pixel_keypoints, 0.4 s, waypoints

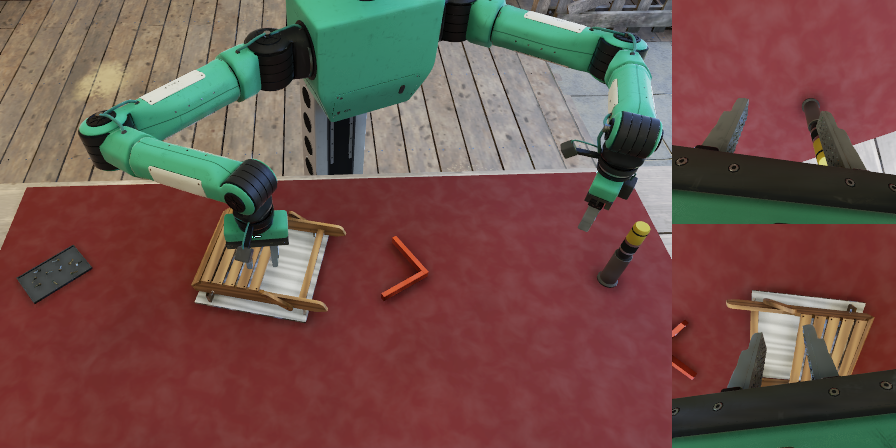R -142 71 1085, 0 63 78, -100 7 -6, 38. L 519 -23 1145, -1 64 77, 54 -65 54, 69. Base. Camera 1136, 1 -64 -77

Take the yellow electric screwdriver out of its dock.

R419494500441551500411555500 L825421520813470511783495528
